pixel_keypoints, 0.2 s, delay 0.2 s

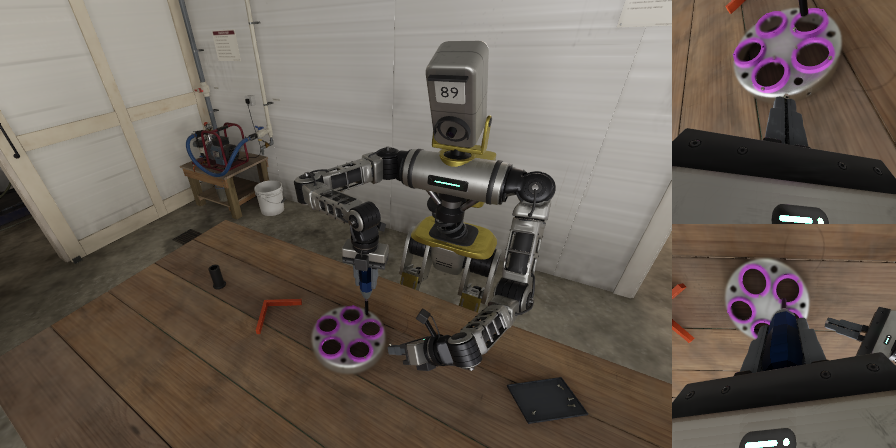R 82 157 906, 7 84 54, 94 13 -31, 33. L 154 335 888, -62 28 74, 77 3 63, 2. Base. Camera 854, -7 -84 -54

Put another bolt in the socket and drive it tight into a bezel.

R547547405538601410555606413 L604702514561677495559683500 B500500500
